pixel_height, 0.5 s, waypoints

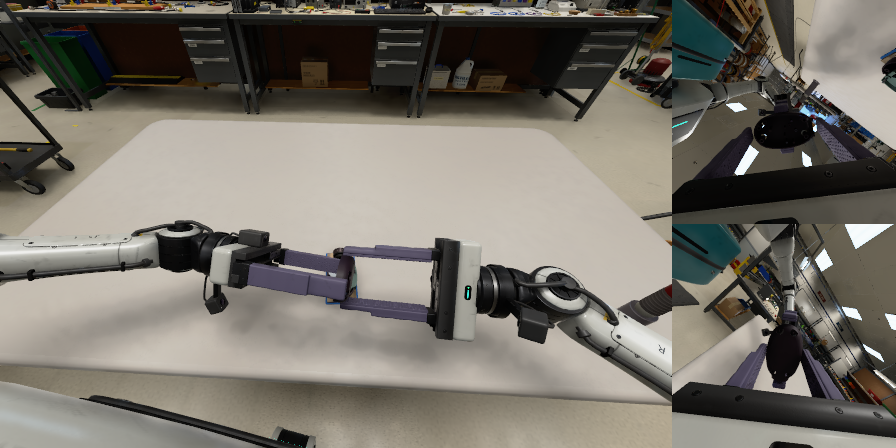R 21 322 193, -99 5 14, 6 -70 71, 64. L 9 322 195, 98 0 -20, 14 71 69, 116. Base. Head 12 47. Camera 521, 0 73 68, 100 0 0

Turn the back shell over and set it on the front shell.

R355276191505499487490 L309269196511501502460 B500500500
